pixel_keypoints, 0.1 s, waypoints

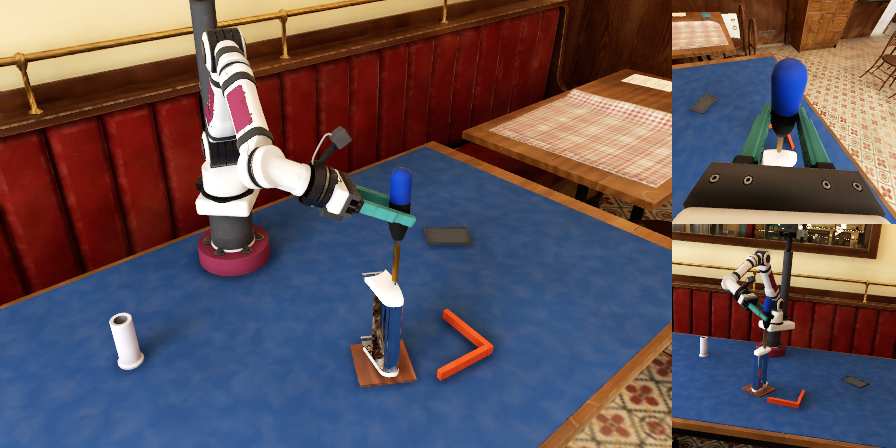R 107 -18 932, 88 26 40, 22 51 -83, 34. Camera 804, 0 -85 -52

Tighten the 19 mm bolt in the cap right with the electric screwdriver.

R500443498564471482568481512
